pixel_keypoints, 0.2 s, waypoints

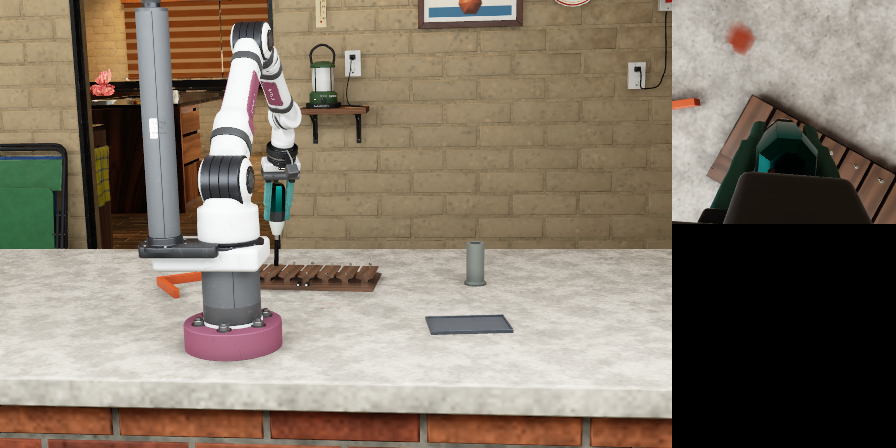R -134 -22 2021, -10 86 50, 97 -3 25, 34. Camera 487, -2 -98 -18

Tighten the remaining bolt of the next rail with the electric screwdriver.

R455416500442484501451486497
